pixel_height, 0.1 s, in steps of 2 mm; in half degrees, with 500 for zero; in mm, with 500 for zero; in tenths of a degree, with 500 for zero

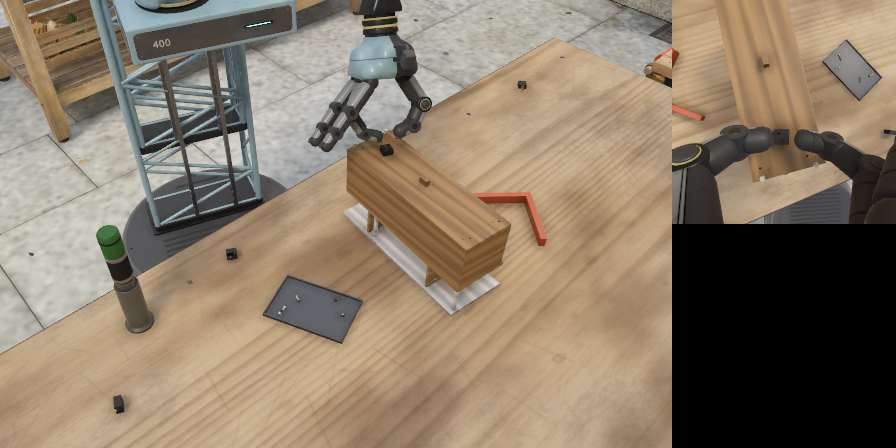R 91 679 898, 10 89 -45, -94 -7 -34, 21, tips 0 -24 158, 30 125 157, 0 21 160, -30 125 157. Base. Camera 1638, 0 71 71, 100 0 0

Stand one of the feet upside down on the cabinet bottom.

R387138479507499502501t500500500i500500500m500501500r500500500 B500500500
